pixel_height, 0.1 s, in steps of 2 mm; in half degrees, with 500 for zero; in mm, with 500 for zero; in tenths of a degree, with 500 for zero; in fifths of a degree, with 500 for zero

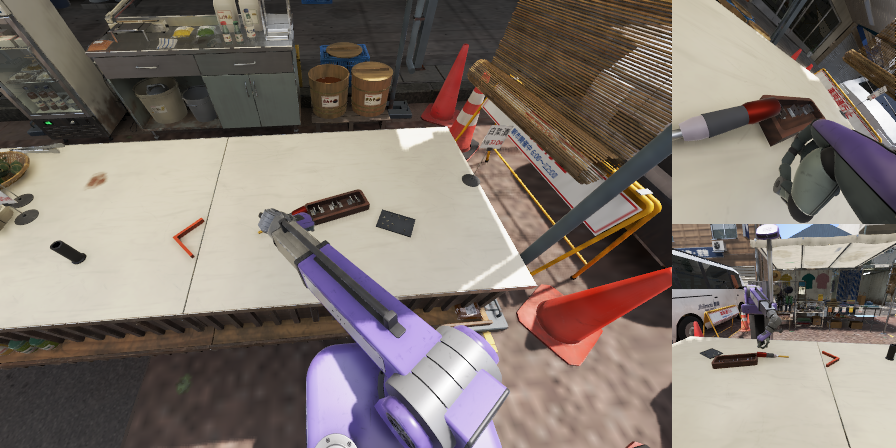R -125 855 582, 8 100 -1, 64 -5 76, 0, tips 18 43 103, 20 54 102, 7 33 75, -8 29 67, -17 31 59. Base. Head -5 54. Camera 1653, 0 81 59, 100 0 0

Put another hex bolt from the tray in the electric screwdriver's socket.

R290231399501462500500t500502499i500497498m500500500r500500498l501500501 B500500500
